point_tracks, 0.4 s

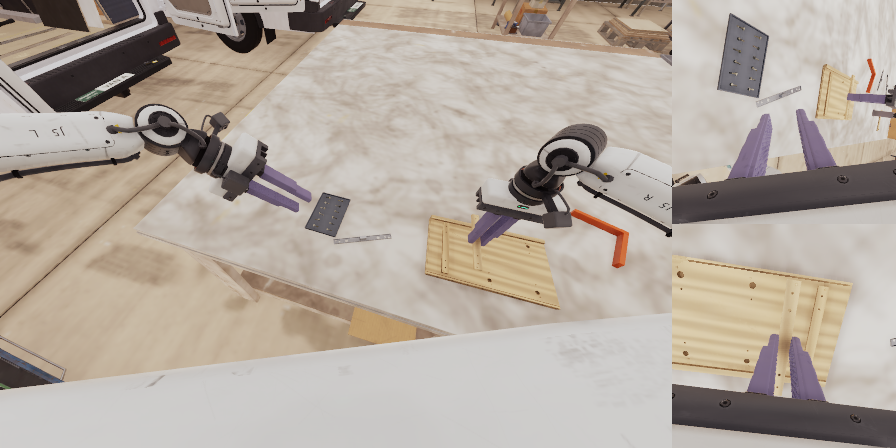R 348 35 548, -1 56 83, -96 -24 16, 15. L -81 -51 499, 70 34 62, 70 -46 -54, 34. Base. Camera 553, 0 -57 -82
0: (509.2, 207.0, 0.449)
1: (484.9, 239.3, 0.545)
2: (469.7, 235.6, 0.551)
10: (247.7, 174.2, 0.424)
11: (306.3, 193.5, 0.485)
12: (291.4, 206.0, 0.514)
base: (0.000, 0.000, 0.000)

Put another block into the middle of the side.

0: (518.7, 212.9, 0.456)
1: (489.7, 243.0, 0.554)
2: (481.2, 240.9, 0.557)
